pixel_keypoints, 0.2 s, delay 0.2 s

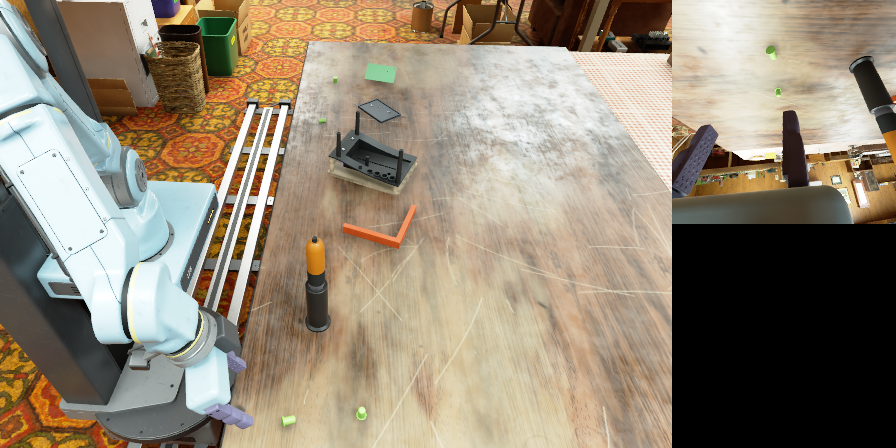R -134 195 642, 42 58 70, -24 -67 70, 68. Base. Camera 1508, 0 -72 -69

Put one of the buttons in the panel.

R364721586424777601418733553
